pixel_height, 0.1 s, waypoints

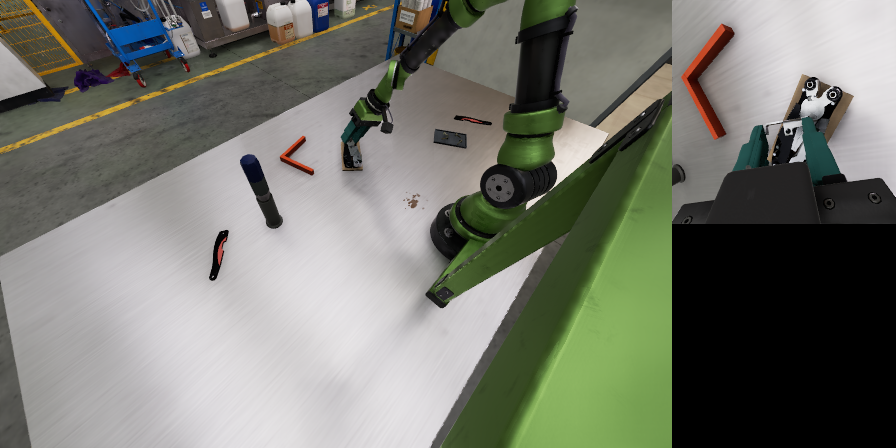R 48 466 629, -49 87 5, 75 38 54, 38. Camera 532, 0 84 54, 100 0 0

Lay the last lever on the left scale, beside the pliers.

R343139064509470497497
